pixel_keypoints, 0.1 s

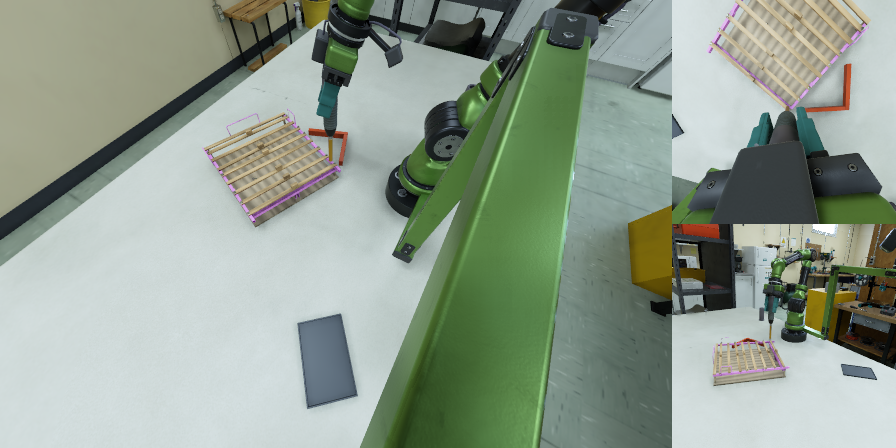R -23 -252 470, -31 45 84, 4 -88 48, 34. Camera 528, 0 -47 -88

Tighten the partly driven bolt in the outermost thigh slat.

R509227508489327525490318489
